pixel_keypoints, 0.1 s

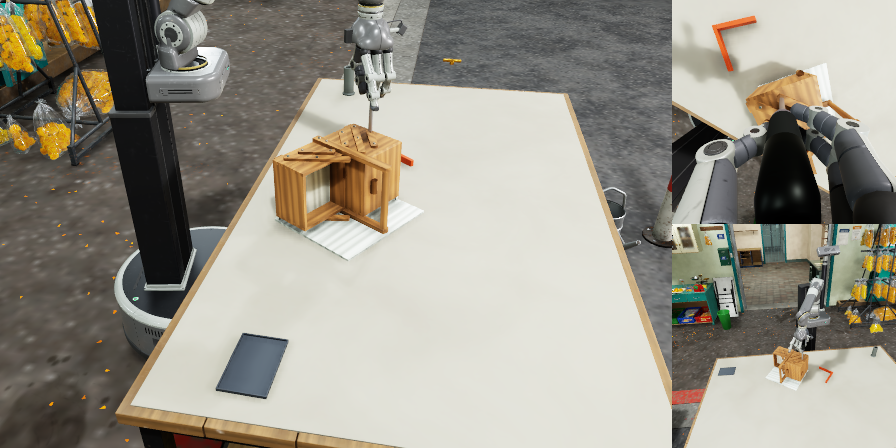R 79 -337 1507, -1 85 53, 43 48 -77, 16, tips 0 -22 175, 30 17 178, 0 17 177, -30 95 176. Base. Camera 855, 0 -84 -55

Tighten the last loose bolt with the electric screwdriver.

R532228502529298498533303506t500521491i500482493m500486494r500500500
